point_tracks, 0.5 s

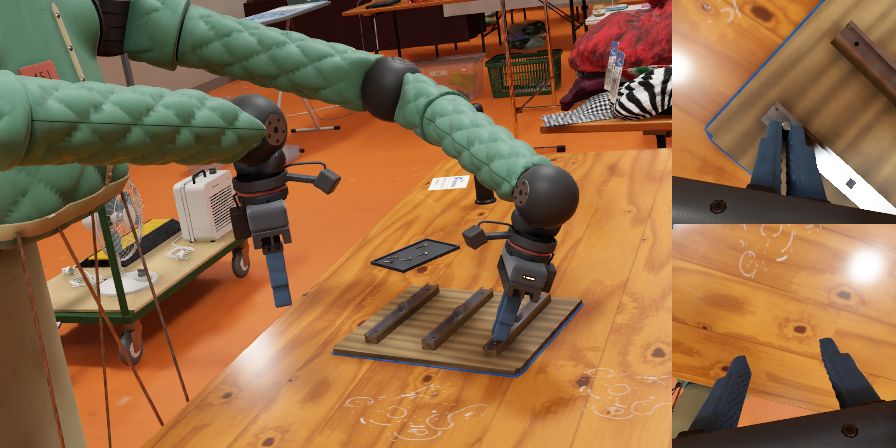R -72 82 1285, 15 95 28, 13 26 -96, 60. L 237 153 1441, -25 91 32, 5 -32 95, 6. Camera 635, -15 -95 -29
0: (262.8, 197.5, 1.251)
1: (276.9, 277.0, 1.323)
2: (281.6, 297.2, 1.247)
10: (525.6, 253.5, 1.403)
11: (499.0, 325.3, 1.454)
12: (501.0, 332.9, 1.429)

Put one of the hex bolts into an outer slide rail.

0: (262.8, 197.5, 1.251)
1: (276.9, 276.9, 1.323)
2: (281.6, 297.2, 1.247)
10: (525.2, 253.9, 1.404)
11: (498.0, 323.4, 1.462)
12: (501.1, 335.4, 1.423)
